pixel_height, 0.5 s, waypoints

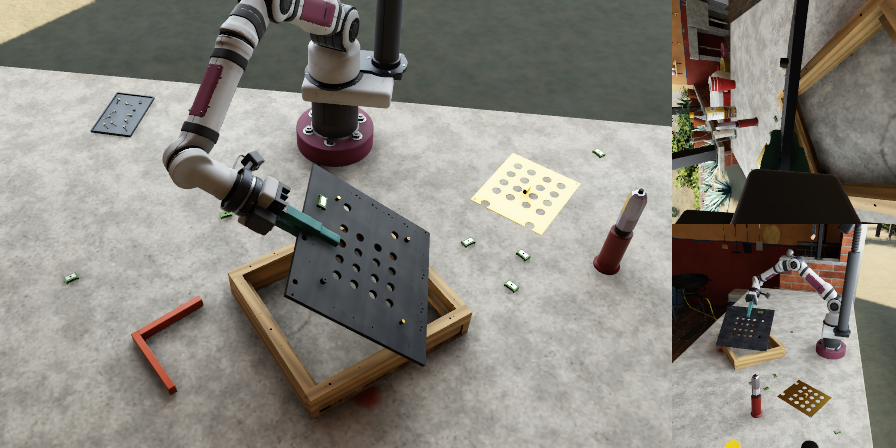R -10 769 677, 81 57 -10, -57 82 7, 6. Camera 966, 0 73 68, 100 0 0

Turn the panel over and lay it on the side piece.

R328243191500500499494
